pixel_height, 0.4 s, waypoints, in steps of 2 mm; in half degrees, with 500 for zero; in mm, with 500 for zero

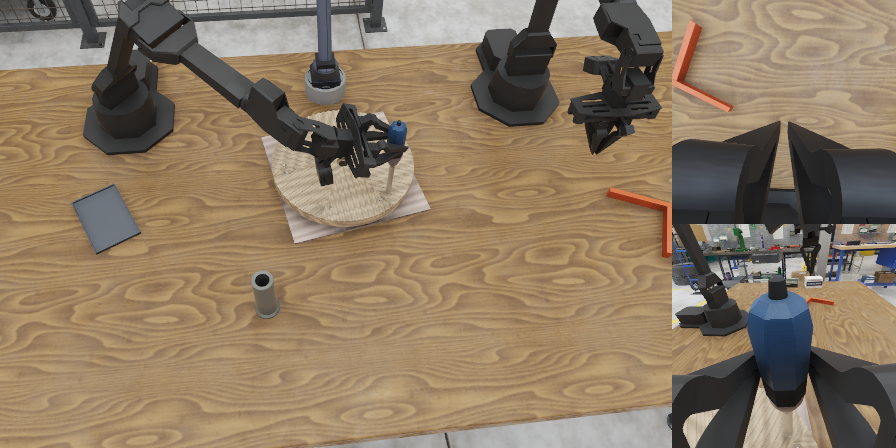R 134 785 693, 92 34 21, 23 -1 -97, 31. L 505 787 692, 2 100 -10, -99 1 -10, 6. Camera 1744, 2 84 55, 100 -2 0

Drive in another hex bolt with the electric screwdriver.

R400143480501500499490 L594146478501500501501
